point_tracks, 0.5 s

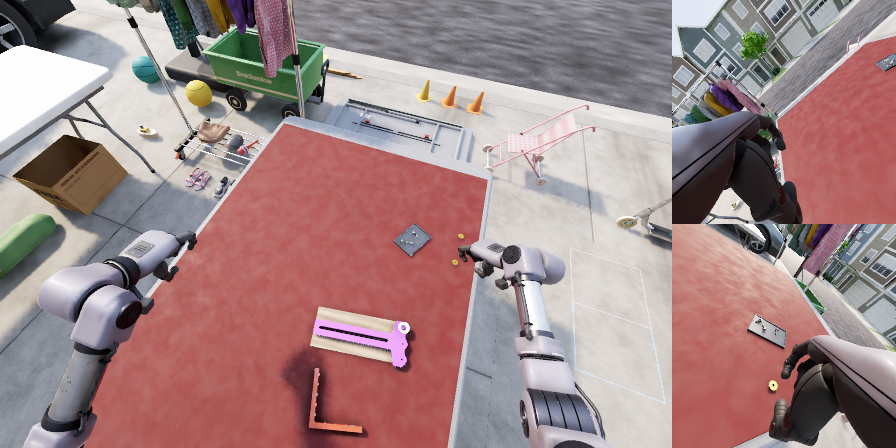R 415 128 856, -1 53 85, -45 -76 47, 15, tips 15 25 108, 23 67 110, 5 44 74, -11 40 66, -27 38 59. L -361 81 657, 0 29 96, -34 90 -27, 26, tips 15 -18 108, 23 -75 110, 5 -43 74, -11 -40 66, -27 -37 60. Base. Head 0 58. Camera 1627, 0 -53 -85
0: (488.0, 246.8, 0.754)
1: (473.4, 269.2, 0.848)
2: (465.7, 259.8, 0.865)
3: (0.015, 0.025, 0.108)
4: (0.023, 0.067, 0.110)
5: (0.005, 0.044, 0.074)
6: (-0.011, 0.040, 0.066)
7: (-0.027, 0.038, 0.059)
10: (150.2, 246.4, 0.542)
11: (177.6, 266.2, 0.651)
12: (187.3, 247.9, 0.663)
13: (0.015, -0.018, 0.108)
14: (0.023, -0.075, 0.110)
15: (0.005, -0.043, 0.074)
16: (-0.011, -0.040, 0.066)
17: (-0.027, -0.037, 0.060)
base: (0.000, 0.000, 0.000)
head: (-0.001, 1.012)

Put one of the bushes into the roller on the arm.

0: (487.6, 246.8, 0.755)
1: (473.0, 269.2, 0.848)
2: (465.3, 259.9, 0.865)
4: (0.023, 0.068, 0.110)
7: (-0.027, 0.038, 0.060)
10: (149.8, 246.3, 0.542)
11: (177.2, 266.2, 0.651)
12: (187.0, 247.9, 0.663)
13: (0.016, -0.018, 0.108)
14: (0.024, -0.075, 0.109)
base: (0.046, -0.012, 0.015)
head: (0.001, 1.012)
